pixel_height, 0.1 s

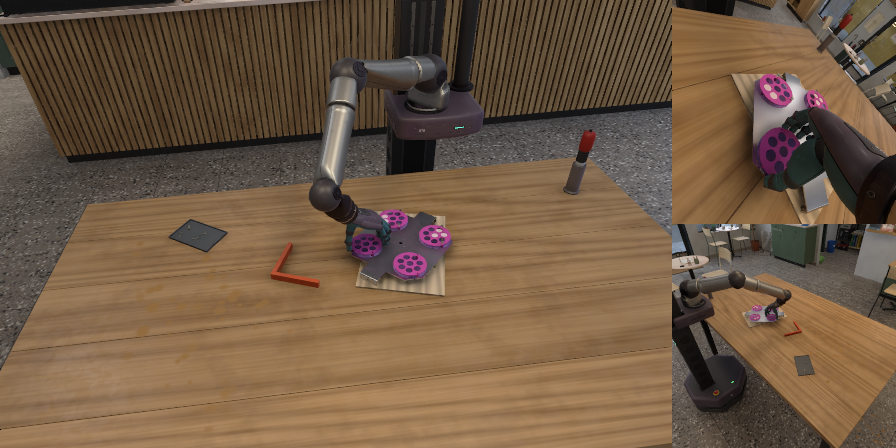R 43 835 964, 0 100 3, 90 -2 43, 80, tips 15 -1 124, 21 93 126, 4 94 125, -13 90 121, -28 90 109. Base. Camera 877, -3 62 78, 100 4 0

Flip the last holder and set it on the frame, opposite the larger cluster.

R364240042500500500483t500509501i499496500m500496500r500499500 B500500500
